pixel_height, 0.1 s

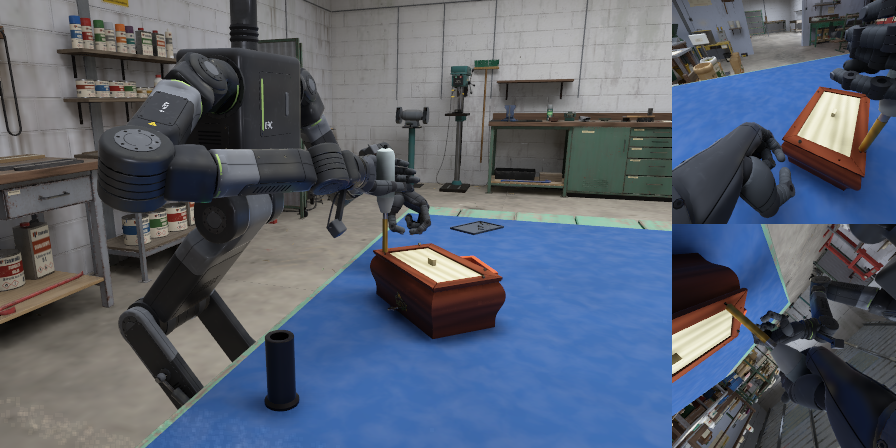R 150 162 983, 98 8 19, -20 19 96, 0, tips 18 66 115, 21 78 126, 4 42 122, -12 59 120, -28 66 108. L 156 297 1097, -18 86 -48, -93 0 36, 1, tips 17 -35 106, 18 -59 107, 6 -43 74, -10 -40 66, -21 -39 60. Base. Camera 401, 0 24 97, 100 1 0

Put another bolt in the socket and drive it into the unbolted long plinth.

R412185238500500501500t501518488i500496500m501492496r500500500l500499501 L406236104500500500499t500500500i500500500m500500500r500500500l500500500 B500500500
